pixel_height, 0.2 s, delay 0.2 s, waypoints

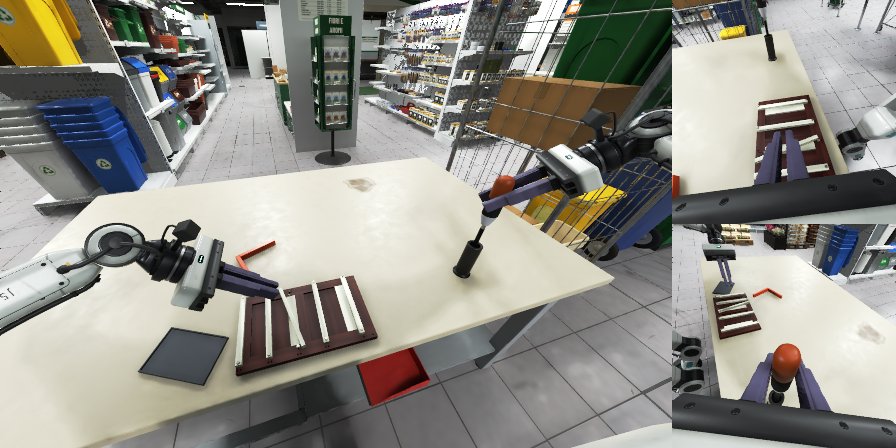R 359 284 454, -73 65 21, 28 0 96, 35. L -138 404 291, 72 67 18, 25 0 -97, 8. Base. Head -16 38. Camera 535, 0 62 79, 100 0 0

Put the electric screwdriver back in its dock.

R478219192500500500490 L270289131500500500501 B500500500 E503500
